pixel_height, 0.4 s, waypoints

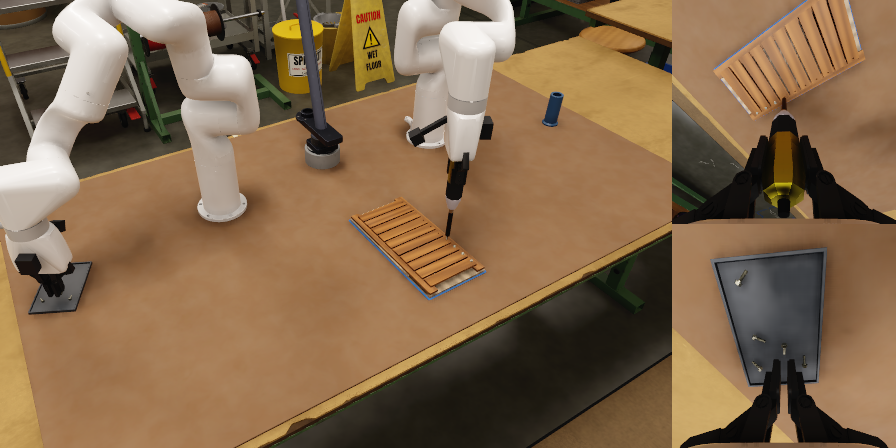R -599 854 844, -1 100 0, 100 1 1, 7. L 252 680 1007, 1 100 1, -2 -1 100, 33. Camera 900, 0 64 77, 100 1 0

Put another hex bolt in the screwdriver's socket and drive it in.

R056287030500500500501 L455168219500500500467
